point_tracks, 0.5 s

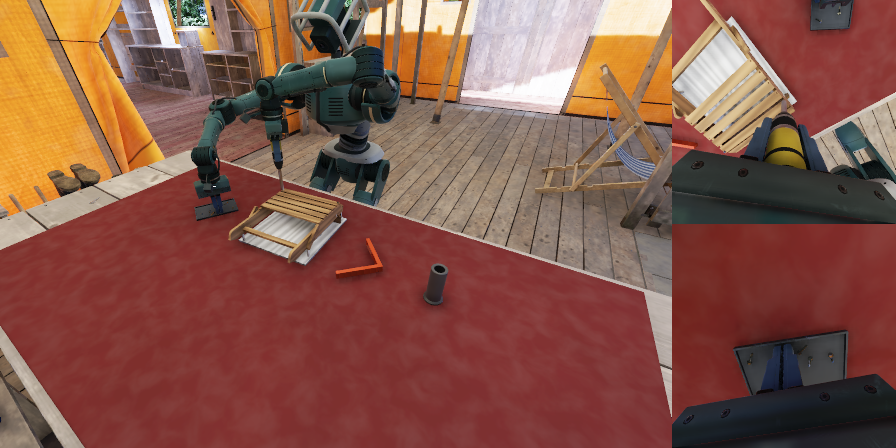R -431 -53 1111, 2 82 57, -87 29 -39, 2. L -195 -231 1009, 2 82 57, -18 -56 81, 34. Base. Camera 598, -2 -82 -57
0: (209.7, 179.4, 1.043)
1: (221.2, 207.9, 1.116)
2: (215.1, 209.6, 1.107)
10: (271.8, 117.7, 0.941)
11: (276.6, 151.3, 1.031)
12: (276.9, 157.3, 0.988)
base: (0.000, 0.000, 0.000)

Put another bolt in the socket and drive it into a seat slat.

0: (208.4, 171.3, 1.026)
1: (221.4, 201.1, 1.096)
2: (214.7, 202.6, 1.089)
10: (272.0, 119.1, 0.943)
11: (276.9, 154.3, 1.020)
12: (277.0, 156.5, 1.004)
